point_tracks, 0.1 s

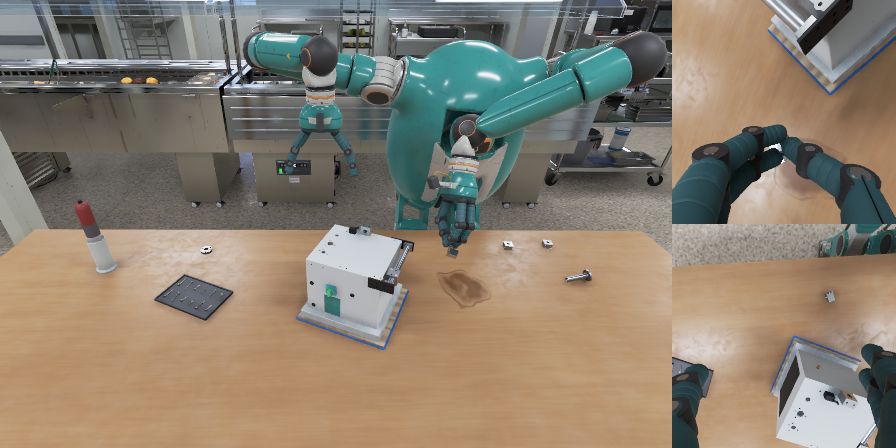R -33 -128 849, -1 85 53, 100 1 0, 126, tips 0 -75 146, 12 74 147, -12 74 147. L 246 35 808, -16 98 9, -36 -14 92, 0, tips 0 7 144, 12 -6 145, -12 -8 146. Base. Camera 607, 0 -84 -54
0: (319.7, 114.1, 0.784)
1: (288.5, 166.6, 0.848)
2: (352.5, 167.0, 0.849)
3: (0.000, -0.075, 0.146)
4: (0.012, 0.074, 0.147)
5: (-0.012, 0.074, 0.147)
10: (458.6, 184.4, 0.797)
11: (445.3, 238.4, 0.817)
12: (451.2, 240.1, 0.799)
13: (0.000, 0.007, 0.144)
14: (0.012, -0.006, 0.145)
15: (-0.012, -0.008, 0.146)
base: (0.000, 0.000, 0.000)

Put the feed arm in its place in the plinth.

0: (319.7, 114.1, 0.784)
1: (288.5, 166.6, 0.848)
2: (352.6, 167.0, 0.849)
10: (449.6, 175.4, 0.759)
11: (436.0, 232.3, 0.779)
12: (442.0, 233.9, 0.761)
13: (0.000, 0.006, 0.143)
15: (-0.012, -0.006, 0.145)
